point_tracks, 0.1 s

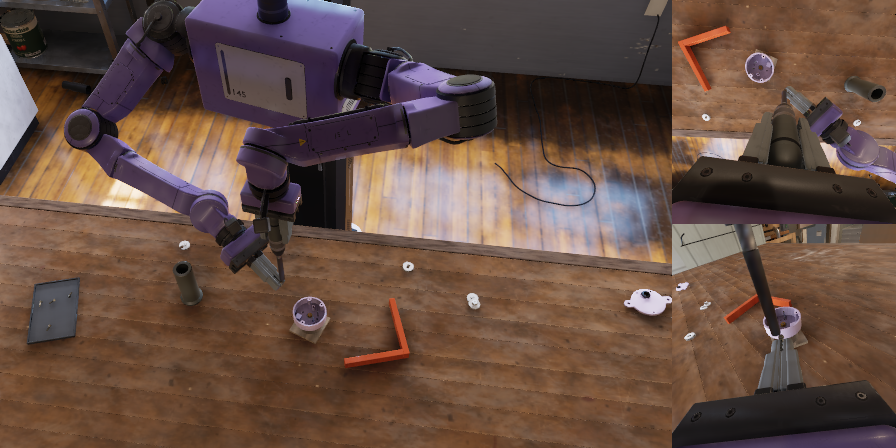R -123 121 1296, 70 71 -11, -67 59 -46, 2. L -111 15 1153, 1 61 79, -96 -20 17, 31. Base. Camera 1923, 0 -62 -79
0: (236.7, 239.8, 1.309)
1: (279.5, 277.7, 1.301)
2: (272.0, 284.2, 1.291)
10: (269.2, 188.5, 1.059)
11: (262.1, 228.3, 1.157)
12: (288.2, 233.9, 1.149)
base: (0.000, 0.000, 0.000)

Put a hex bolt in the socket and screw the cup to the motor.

0: (236.7, 239.8, 1.310)
1: (279.2, 277.9, 1.301)
2: (272.4, 283.9, 1.292)
10: (267.9, 190.2, 1.059)
11: (268.1, 232.7, 1.154)
12: (279.5, 232.4, 1.154)
base: (0.000, 0.000, 0.001)
